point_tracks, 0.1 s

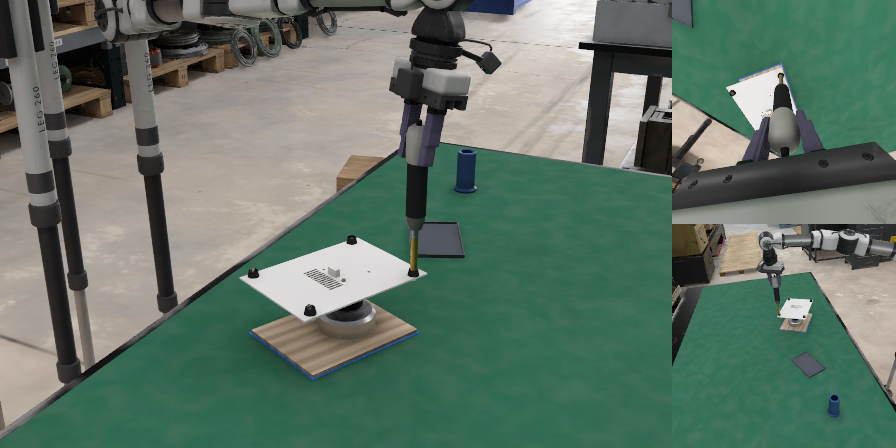R 110 -97 1173, -15 94 31, 53 34 -77, 34. Base. Camera 670, -1 -92 -40
0: (431.5, 64.9, 1.136)
1: (403.7, 146.6, 1.194)
2: (427.5, 157.6, 1.152)
base: (0.000, 0.000, 0.000)

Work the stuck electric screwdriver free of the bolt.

0: (431.1, 62.5, 1.136)
1: (408.9, 147.2, 1.182)
2: (417.6, 151.4, 1.166)
